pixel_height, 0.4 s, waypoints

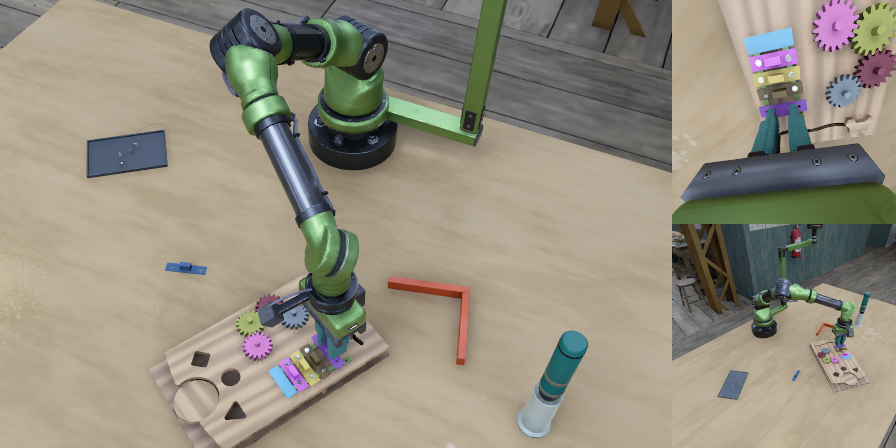R -5 936 535, 0 100 -1, -57 0 82, 17. Camera 993, 0 78 63, 100 0 0

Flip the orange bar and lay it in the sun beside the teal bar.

R329346047500500500483
